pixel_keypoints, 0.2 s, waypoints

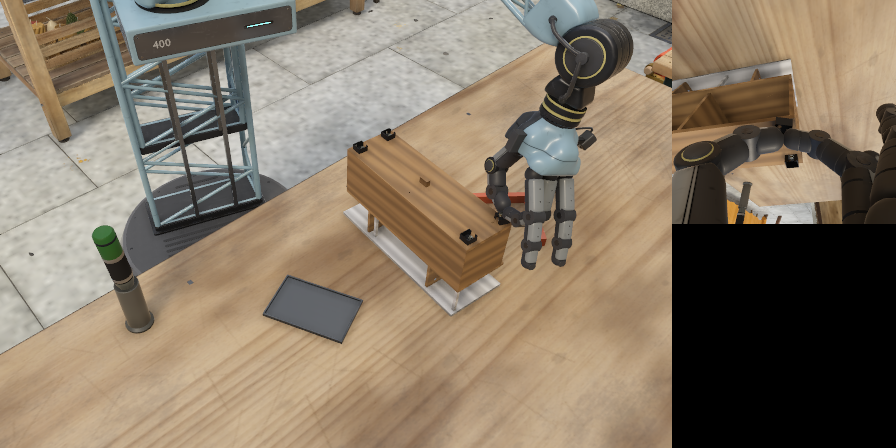R 269 -18 1005, -27 76 60, 37 65 -66, 0, tips 0 -12 158, 30 106 170, 0 9 161, -30 106 171. Base. Camera 1638, 0 -71 -71

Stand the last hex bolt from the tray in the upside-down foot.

R701389500662474502671490498t500495499i500511492m500506499r500511492 B500500500
